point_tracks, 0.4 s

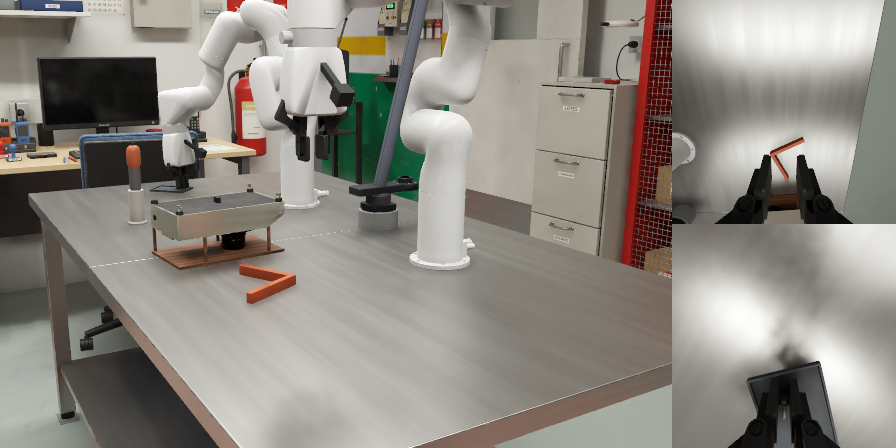R -488 -138 2302, 10 98 17, -48 20 -85, 11. L -37 -127 1155, 0 97 23, -87 11 -48, 25. Camera 439, 0 -97 -23
0: (175.7, 141.6, 2.282)
1: (184.1, 178.7, 2.315)
2: (177.7, 180.2, 2.289)
10: (311.3, 66.1, 1.127)
11: (299.0, 144.2, 1.144)
12: (324.2, 142.5, 1.166)

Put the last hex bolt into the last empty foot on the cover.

0: (173.6, 125.5, 2.270)
1: (182.8, 163.0, 2.301)
2: (177.2, 164.2, 2.278)
10: (311.0, 66.1, 1.127)
11: (298.9, 144.3, 1.144)
12: (324.1, 142.5, 1.166)
